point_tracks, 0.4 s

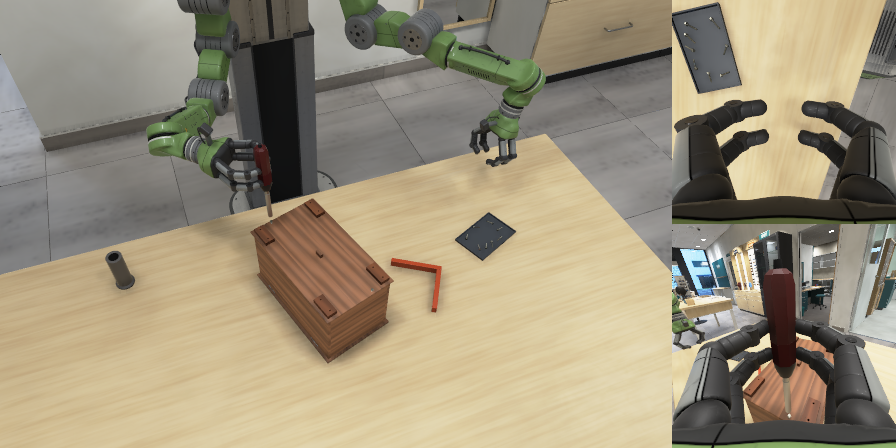R -162 -115 1242, 91 31 -28, -42 72 -55, 23, tips 18 -21 145, 18 18 144, -18 19 144, -18 -20 144. L 421 -184 1607, -23 73 65, -50 -66 56, 34, tips 18 25 131, 18 -25 131, -18 -24 130, -18 24 130. Base. Camera 1988, 0 -65 -76
0: (213.4, 154.6, 1.276)
1: (265.1, 163.5, 1.253)
2: (255.4, 176.8, 1.230)
3: (0.018, -0.021, 0.145)
4: (0.018, 0.018, 0.144)
5: (-0.018, 0.019, 0.144)
6: (-0.018, -0.020, 0.144)
10: (503.0, 121.1, 1.529)
11: (479.0, 151.5, 1.622)
12: (491.5, 162.9, 1.592)
13: (0.018, 0.025, 0.131)
14: (0.018, -0.025, 0.131)
15: (-0.018, -0.024, 0.130)
16: (-0.018, 0.024, 0.130)
base: (0.000, 0.000, 0.000)

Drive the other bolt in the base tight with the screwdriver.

0: (214.5, 159.8, 1.287)
1: (264.1, 170.8, 1.261)
2: (257.8, 179.5, 1.245)
3: (0.018, -0.001, 0.136)
4: (0.019, -0.011, 0.129)
5: (-0.017, -0.011, 0.129)
6: (-0.017, 0.010, 0.130)
10: (503.0, 121.0, 1.529)
11: (479.0, 151.4, 1.622)
12: (491.4, 162.8, 1.592)
14: (0.018, -0.026, 0.131)
15: (-0.018, -0.024, 0.131)
16: (-0.018, 0.024, 0.131)
